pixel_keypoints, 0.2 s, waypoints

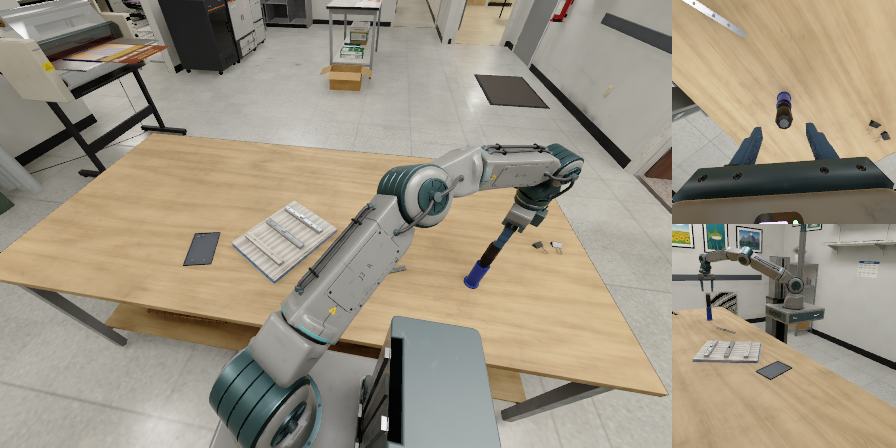R 450 31 721, -1 68 73, 67 -54 51, 62. Base. Head -80 47. Camera 786, 0 -68 -73

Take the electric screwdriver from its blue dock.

R690466500661529500671503500 B500500500
